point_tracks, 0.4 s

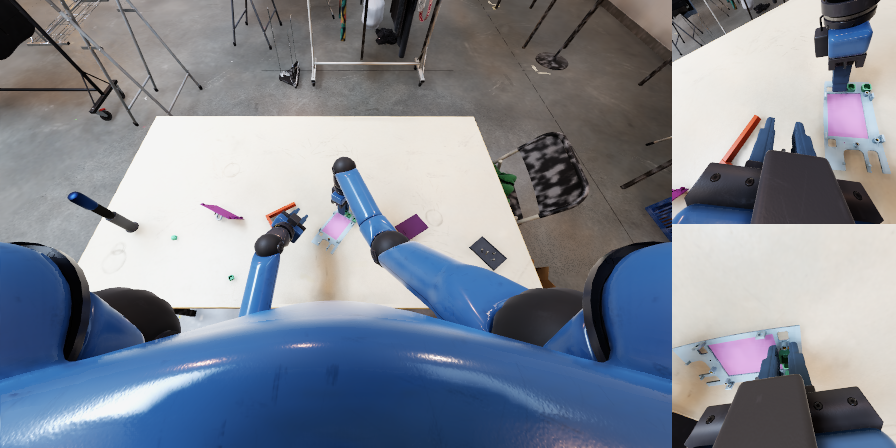R 31 -58 919, 2 55 83, 61 -67 42, 16. L -130 -31 816, 25 -42 87, 77 63 9, 27. Base. Head 0 63. Camera 821, 0 -45 -89
0: (342.8, 188.9, 0.818)
1: (340.0, 211.6, 0.911)
2: (345.3, 206.0, 0.926)
10: (284.7, 229.2, 0.711)
11: (304.4, 218.5, 0.818)
12: (294.3, 210.3, 0.814)
base: (0.000, 0.000, 0.000)
head: (0.000, 1.104)

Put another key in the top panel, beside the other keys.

0: (342.8, 189.3, 0.825)
1: (341.3, 210.9, 0.920)
2: (344.2, 207.9, 0.929)
10: (284.7, 229.2, 0.711)
11: (304.4, 218.5, 0.818)
12: (294.3, 210.4, 0.814)
head: (0.002, 1.104)
